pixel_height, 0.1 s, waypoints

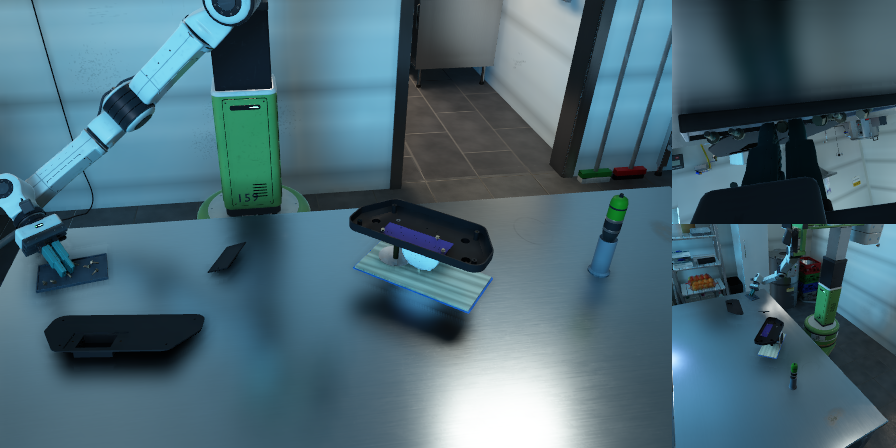R -596 822 1071, 63 53 -56, 66 0 75, 9. Base. Camera 844, 0 55 84, 100 0 0

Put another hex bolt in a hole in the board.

R065263033500501500498 B500500500
